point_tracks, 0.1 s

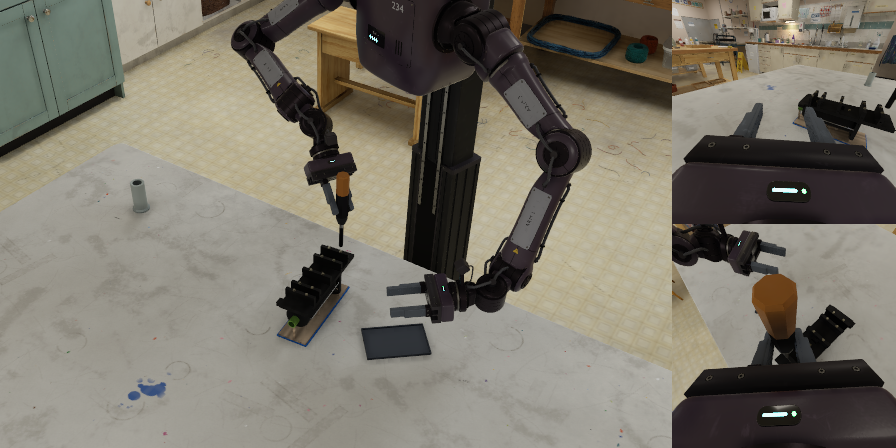R 15 -38 1834, 29 95 -14, -91 24 -33, 28. L 124 166 1699, -100 9 -1, -5 -56 82, 60. Base. Camera 1332, 1 -79 -61
0: (326.1, 158.3, 1.851)
1: (350.7, 204.4, 1.842)
2: (331.9, 209.1, 1.827)
10: (448.6, 295.7, 1.699)
11: (390.8, 288.7, 1.732)
12: (395.1, 312.8, 1.666)
base: (0.000, 0.000, 0.000)

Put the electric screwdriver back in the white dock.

0: (325.7, 157.8, 1.851)
1: (344.8, 205.2, 1.838)
2: (336.8, 207.2, 1.831)
10: (448.6, 295.9, 1.699)
11: (390.8, 288.9, 1.732)
12: (395.0, 313.0, 1.666)
